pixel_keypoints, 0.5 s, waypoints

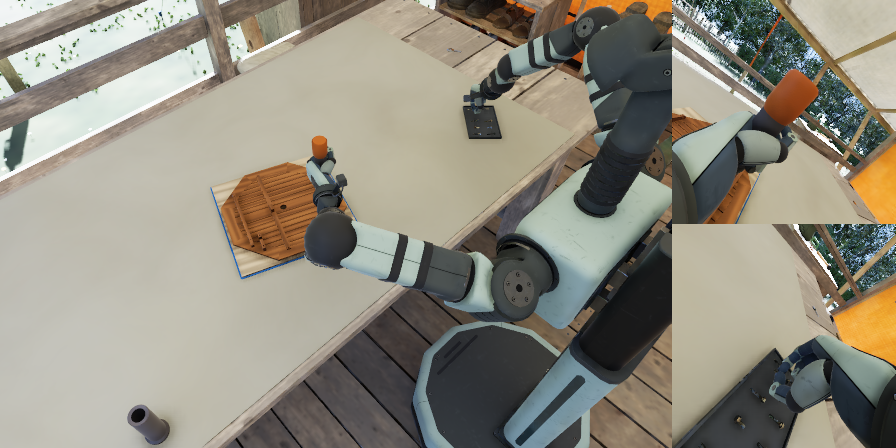R 422 -348 1484, 3 61 79, -9 -78 61, 0, tips 15 33 90, 16 44 91, 6 37 59, -8 35 52. L -7 -171 1137, 50 -71 50, 87 38 -32, 0, tips 30 -55 86, 17 -31 59, 5 -30 58, -8 -27 53. Base. Camera 994, -4 -62 -79

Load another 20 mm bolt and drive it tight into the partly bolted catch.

R643267485636325480634320482t500502499i500498499m500500499r500500500 L483429493517382489508375489t499497498i501493488m500491488r499490492 B500500500
